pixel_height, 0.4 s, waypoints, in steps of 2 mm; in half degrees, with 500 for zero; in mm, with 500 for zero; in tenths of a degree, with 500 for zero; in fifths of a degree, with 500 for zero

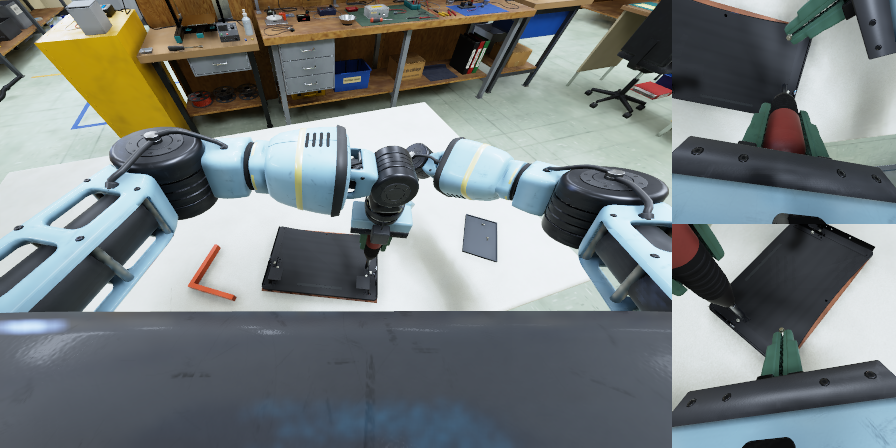R 92 520 345, -54 73 -42, -68 -8 73, 2. L 86 454 249, 0 100 -2, 99 0 -11, 36. Base. Head 0 56. Camera 1364, 0 83 56, 100 0 0

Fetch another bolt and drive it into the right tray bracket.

R334226423481518514498 L372244453500500499464 B500500500
